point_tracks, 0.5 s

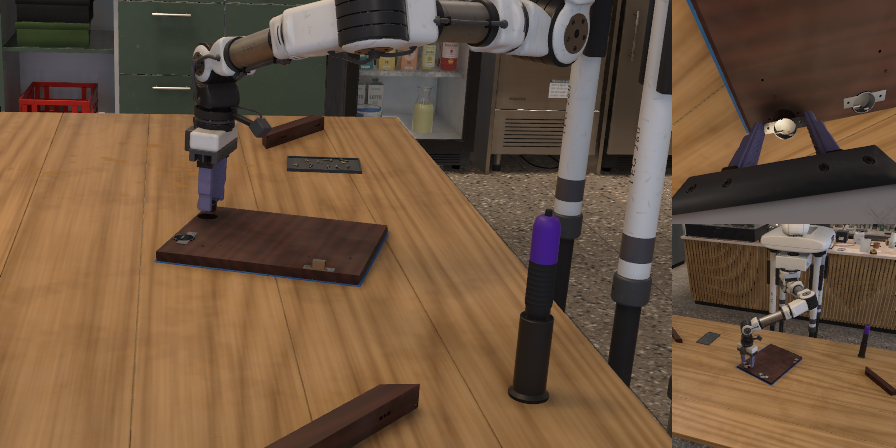R -204 -43 1837, -8 95 31, -21 29 -93, 56. Base. Camera 591, 5 -95 -31
0: (213.9, 125.6, 1.799)
1: (217.8, 190.8, 1.872)
2: (203.3, 203.2, 1.801)
base: (0.000, 0.000, 0.000)

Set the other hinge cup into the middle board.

0: (215.3, 127.4, 1.799)
1: (217.0, 192.9, 1.868)
2: (204.3, 204.0, 1.806)
